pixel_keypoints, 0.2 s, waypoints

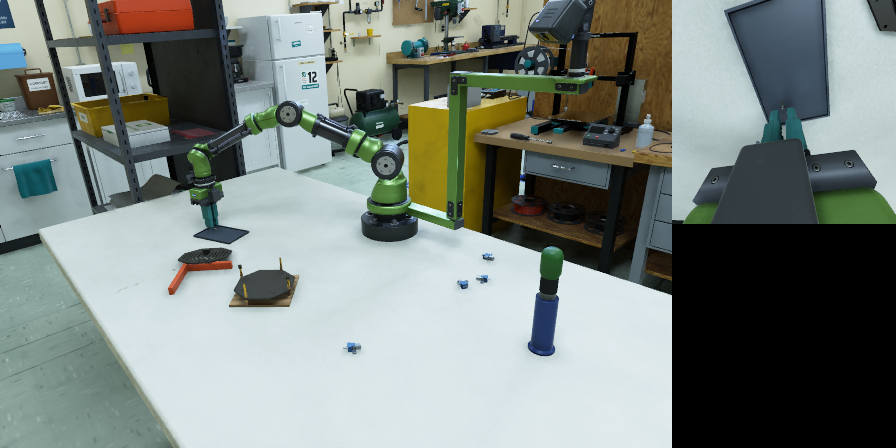R -398 -6 1545, 7 92 38, -54 35 -76, 11. Camera 590, -6 -92 -38

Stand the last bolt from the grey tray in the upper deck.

R369443500379493501372498500
